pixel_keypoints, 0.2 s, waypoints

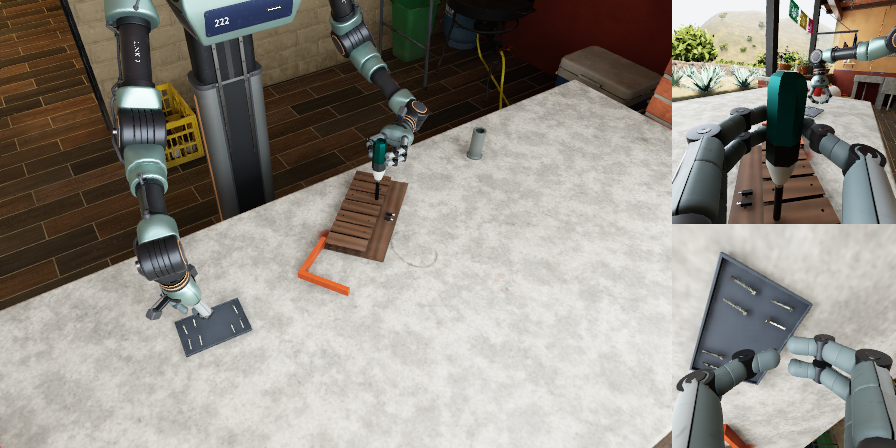R -311 186 1119, 0 54 84, -86 -43 27, 6, tips 0 -12 130, 12 11 131, -12 11 131. L 113 -174 1311, -46 58 -68, -89 -33 32, 27, tips 0 23 145, 12 -21 147, -12 -21 146. Base. Camera 964, 0 -71 -70

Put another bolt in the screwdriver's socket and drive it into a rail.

R346604521365643518354633519t500500500i500500500m500499500 L562362479538399484550405489t500472488i500522491m500520493 B500500500
